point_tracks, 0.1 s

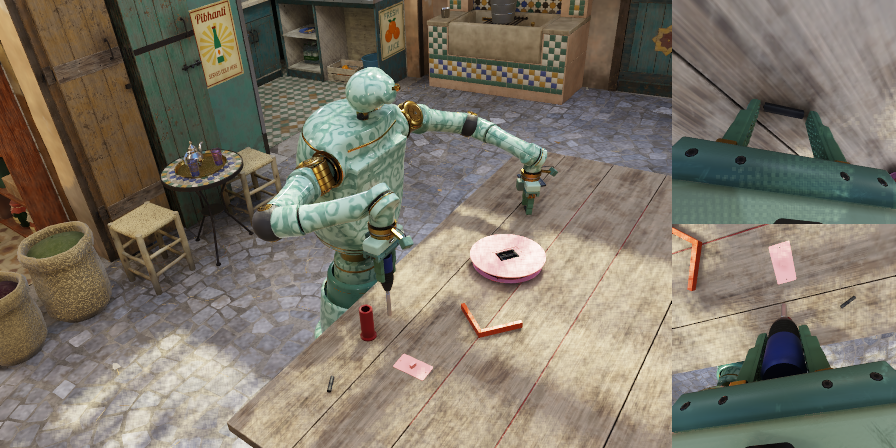R 128 123 1442, 11 84 53, -63 48 -61, 37. L 708 -64 2101, 7 84 54, -6 55 -84, 58. Base. Camera 1173, -11 -84 -54
0: (381.8, 232.3, 1.378)
1: (391.5, 265.6, 1.460)
2: (378.6, 277.5, 1.425)
10: (529.6, 177.1, 2.036)
11: (528.2, 211.2, 2.068)
12: (523.6, 200.3, 2.133)
base: (0.000, 0.000, 0.000)

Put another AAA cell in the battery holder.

0: (381.8, 232.0, 1.378)
1: (389.6, 267.0, 1.454)
2: (380.5, 275.4, 1.429)
10: (529.7, 177.0, 2.035)
11: (527.8, 209.8, 2.075)
12: (524.3, 201.4, 2.125)
